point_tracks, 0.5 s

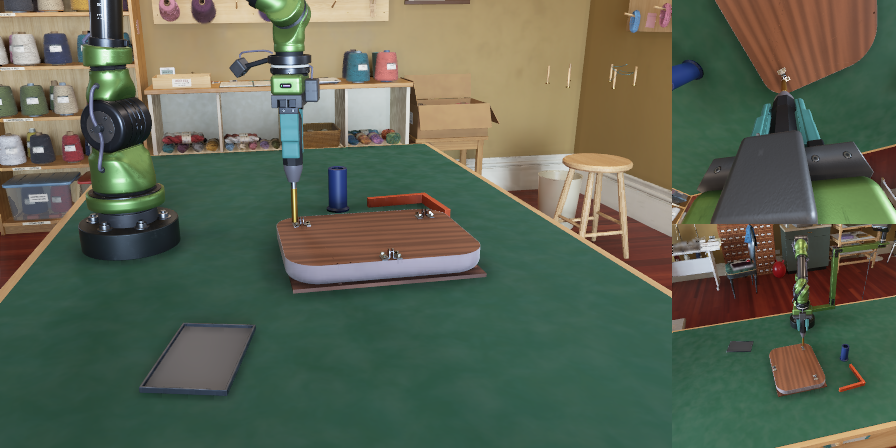R -72 -127 1022, 1 95 31, -8 31 -95, 32. Camera 375, -1 -95 -32
0: (289.2, 73.9, 0.984)
1: (294.1, 144.3, 1.046)
2: (289.5, 150.4, 0.997)

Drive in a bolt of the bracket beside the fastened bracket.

0: (290.0, 73.5, 0.983)
1: (293.3, 145.7, 1.031)
2: (291.4, 148.2, 1.011)
